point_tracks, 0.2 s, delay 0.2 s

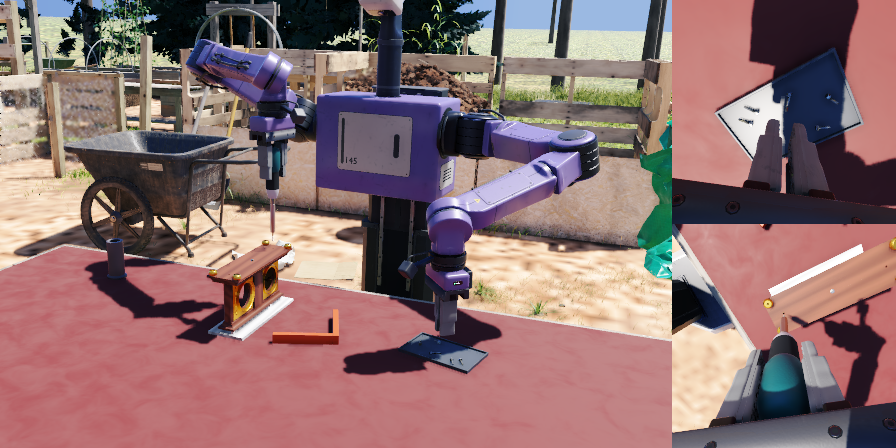R -138 -113 1446, -2 96 27, -60 20 -77, 35. L 209 197 1272, 1 96 28, -26 -27 93, 11. Base. Camera 593, 2 -96 -27
0: (271.6, 116.0, 1.413)
1: (280.1, 169.5, 1.467)
2: (263.2, 173.1, 1.425)
10: (446.2, 266.8, 1.238)
11: (440.6, 322.2, 1.286)
12: (447.2, 328.9, 1.257)
base: (0.000, 0.000, 0.000)

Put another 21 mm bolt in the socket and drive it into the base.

0: (271.8, 119.9, 1.416)
1: (278.8, 173.5, 1.466)
2: (264.9, 176.5, 1.431)
10: (446.1, 266.7, 1.238)
11: (440.5, 322.2, 1.286)
12: (447.1, 328.9, 1.257)
